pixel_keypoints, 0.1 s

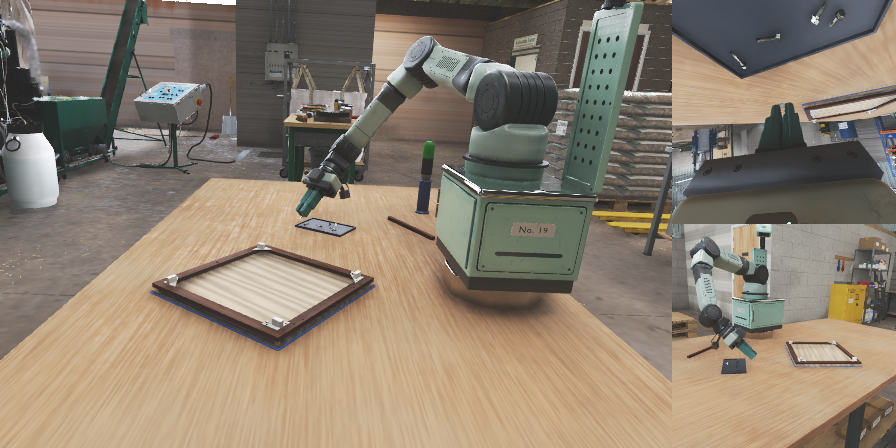R -90 -37 1255, -53 78 -34, 75 23 -62, 6. Camera 396, 5 -96 -29

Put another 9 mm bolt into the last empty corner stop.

R480424461456480469461482473
